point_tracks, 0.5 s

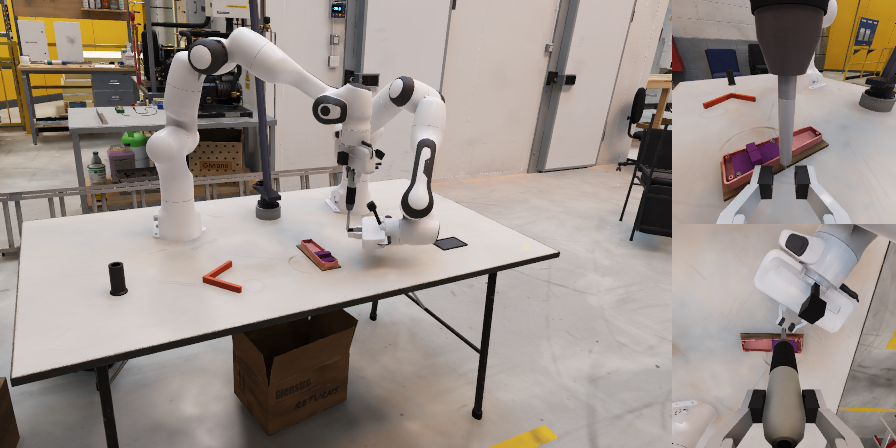R 54 -151 1638, -6 93 37, 47 35 -81, 30. L 52 28 1706, -100 0 5, 4 -37 93, 18. Camera 746, 5 -93 -37
0: (354.6, 138.4, 1.593)
1: (348.0, 173.5, 1.658)
2: (355.9, 177.9, 1.617)
10: (387.0, 231.4, 1.700)
11: (350.7, 229.3, 1.723)
12: (350.6, 233.7, 1.688)

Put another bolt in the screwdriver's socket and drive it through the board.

0: (349.7, 133.4, 1.572)
1: (344.2, 169.5, 1.633)
2: (350.5, 173.0, 1.600)
10: (400.0, 230.8, 1.699)
11: (363.8, 230.5, 1.723)
12: (363.6, 233.3, 1.694)
